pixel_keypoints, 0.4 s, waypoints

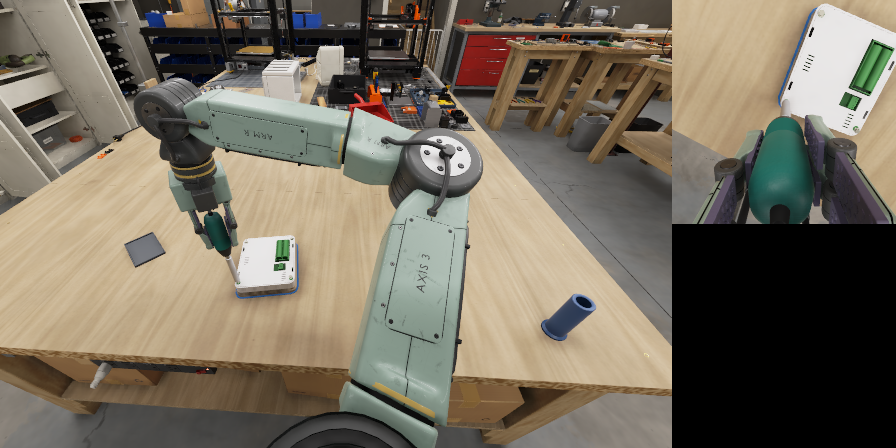R -231 25 539, -3 74 67, 89 -29 35, 33. Base. Camera 567, 0 -75 -66

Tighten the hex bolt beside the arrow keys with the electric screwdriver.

R368447510380522520390518498
